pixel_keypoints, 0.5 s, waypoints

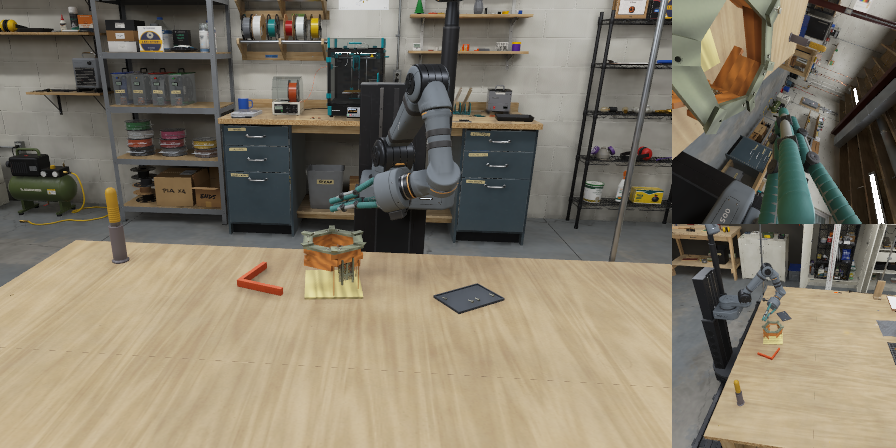R -1 -50 1335, -85 20 49, -53 -19 -83, 9. Base. Camera 595, 0 -94 -33

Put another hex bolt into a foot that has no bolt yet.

R537456501499471499494467504 B500500500
